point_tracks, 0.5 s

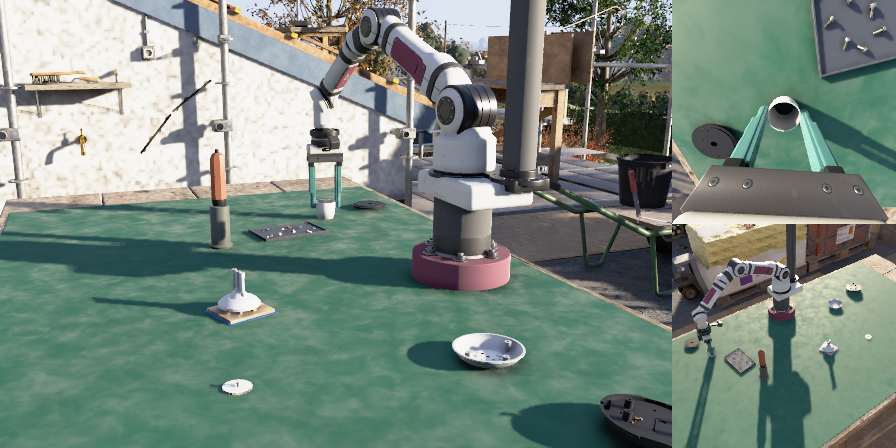R -25 -51 1671, 1 97 24, -98 5 -17, 46. Camera 391, -1 -97 -24
0: (323.8, 150.8, 1.642)
1: (338.1, 200.7, 1.677)
2: (310.6, 202.0, 1.666)

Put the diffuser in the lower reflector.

0: (319.1, 134.7, 1.592)
1: (331.6, 186.2, 1.629)
2: (308.2, 187.9, 1.612)
